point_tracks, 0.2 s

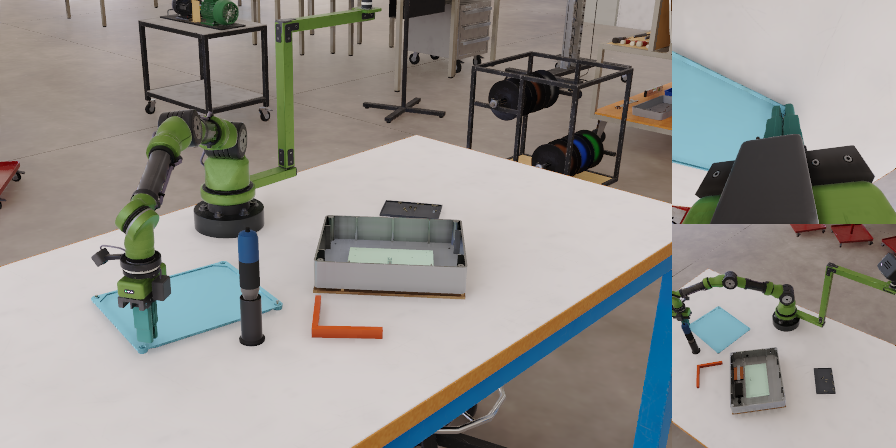R -337 195 1500, -1 92 39, -26 38 -89, 6. Camera 803, 0 -92 -39
0: (140.9, 271.8, 1.453)
1: (149.4, 328.7, 1.511)
2: (142.8, 335.8, 1.488)

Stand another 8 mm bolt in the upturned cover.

0: (141.0, 272.3, 1.453)
1: (149.2, 329.5, 1.511)
2: (143.2, 336.0, 1.490)
